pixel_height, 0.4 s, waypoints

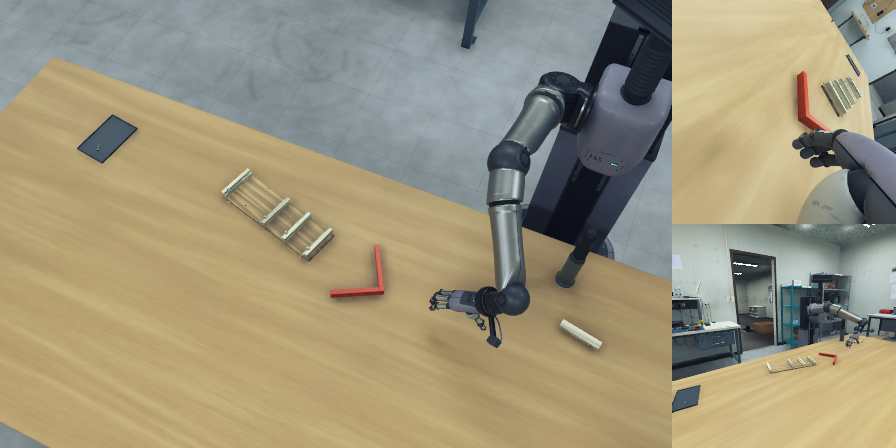R 268 1494 678, 3 100 4, -90 1 44, 81, tips 12 -23 96, 18 101 97, 3 102 98, -11 102 95. Base. Camera 1552, -1 85 53, 100 1 0

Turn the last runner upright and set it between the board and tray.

R456316057501503500499t500500500r500500500 B500500500
